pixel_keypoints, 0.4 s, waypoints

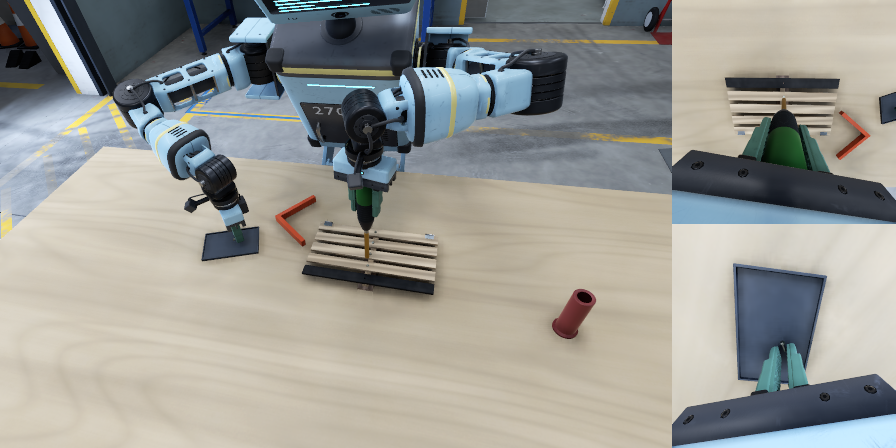R -262 31 1064, 7 71 70, -45 -61 66, 10. L 61 -35 815, 7 71 70, -89 -27 37, 37. Base. Camera 767, -7 -71 -70

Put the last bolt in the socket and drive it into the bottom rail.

R390466501404519504402511498 L527401499524471491533474507 B500500500
